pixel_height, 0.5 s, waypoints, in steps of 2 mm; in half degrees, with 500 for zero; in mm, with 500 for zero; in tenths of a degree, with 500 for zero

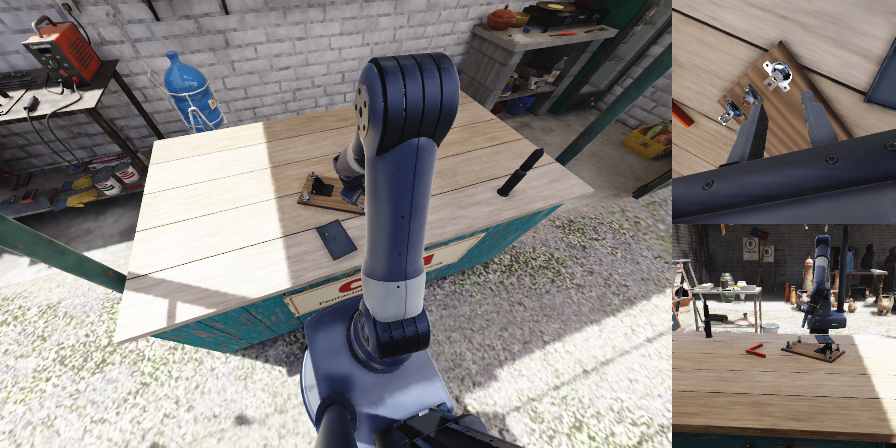R 86 605 528, 23 93 27, -56 36 -75, 36. Base. Camera 1469, 0 82 57, 100 0 0

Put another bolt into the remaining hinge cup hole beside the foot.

R349207432498451456500 B500500500
